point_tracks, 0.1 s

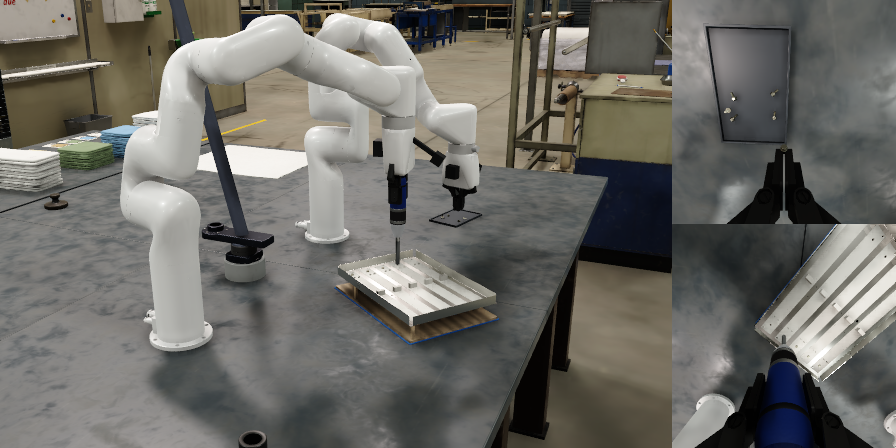R 143 -76 1621, 2 95 32, -35 31 -88, 38. L 355 -64 2030, 1 94 35, 77 21 -60, 2. Camera 1432, -1 -95 -32
0: (397.3, 138.9, 1.583)
1: (400.4, 186.8, 1.646)
2: (393.6, 193.4, 1.595)
10: (459.7, 160.6, 1.989)
11: (461.0, 201.5, 2.024)
12: (454.4, 200.0, 2.037)

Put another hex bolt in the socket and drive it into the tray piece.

0: (396.8, 141.0, 1.585)
1: (397.8, 190.9, 1.632)
2: (395.3, 193.3, 1.613)
10: (459.1, 160.8, 1.973)
11: (460.2, 202.1, 2.007)
12: (455.4, 200.4, 2.023)
